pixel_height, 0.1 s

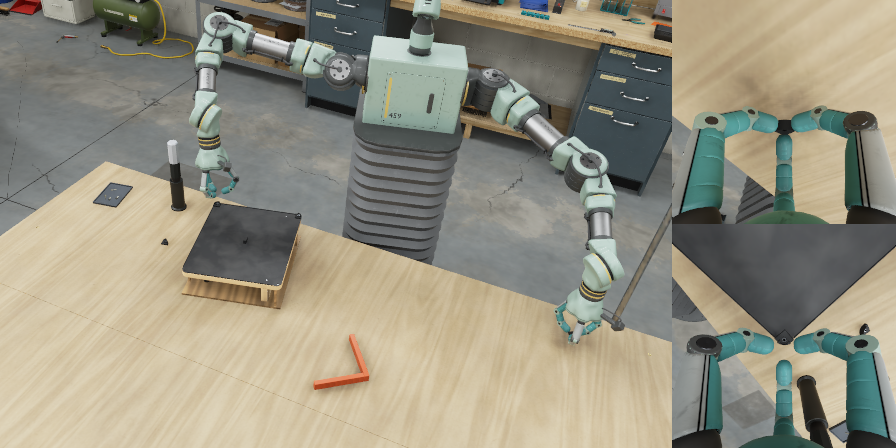R -265 1038 1442, 12 98 -15, -99 9 -14, 24, tips 0 -20 132, 17 10 133, -17 10 133. L 701 1138 1056, 0 100 -1, -38 0 -92, 17, tips 0 17 132, 13 -8 132, -15 -8 132. Base. Camera 1162, 5 61 79, 100 -8 0

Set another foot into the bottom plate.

R216193123500500500501t500500500i500500500m499500500 L572331036500500500485t500498499i494503497m507503496 B500500500
